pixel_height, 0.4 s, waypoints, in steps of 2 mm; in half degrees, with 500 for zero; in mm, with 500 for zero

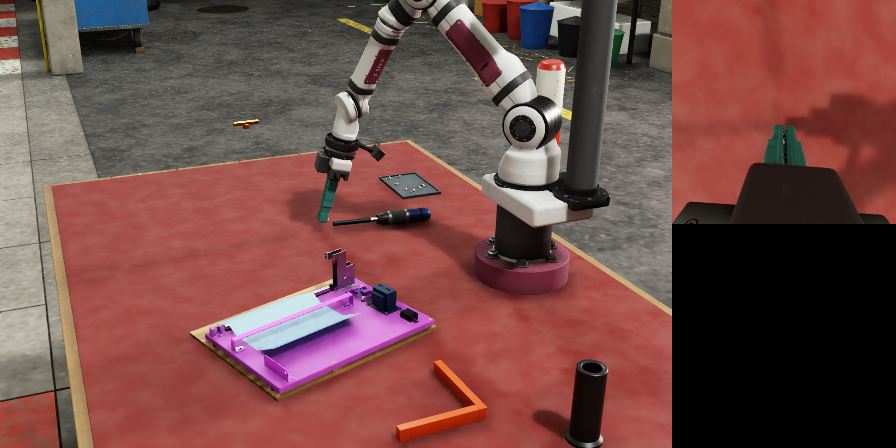R -36 660 1632, -25 97 3, -20 -8 98, 2. Camera 1456, -1 38 92, 100 2 0

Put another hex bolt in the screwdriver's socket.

R323218394501497500498
